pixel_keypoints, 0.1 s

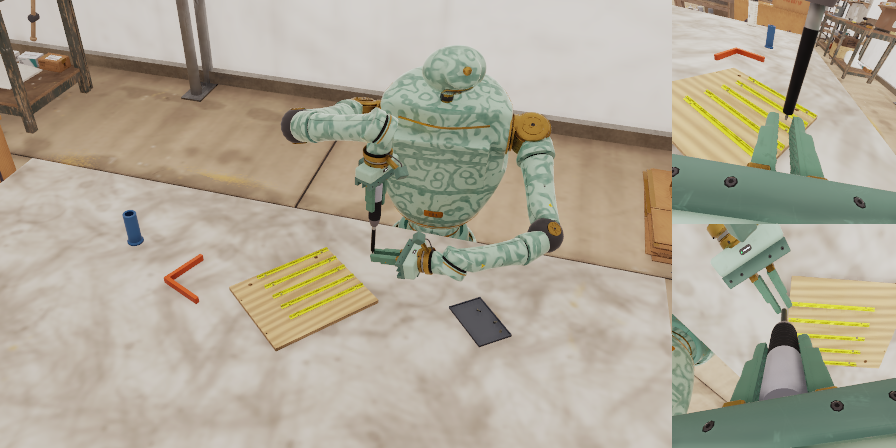R 97 -52 1611, 0 79 62, -64 47 -60, 31. L 106 81 1711, -90 -8 44, 40 -55 73, 13. Base. Camera 1240, 0 -79 -61

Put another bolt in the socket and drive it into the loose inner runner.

R540404500543461498533472502 L583552500543539502537552498 B500500500
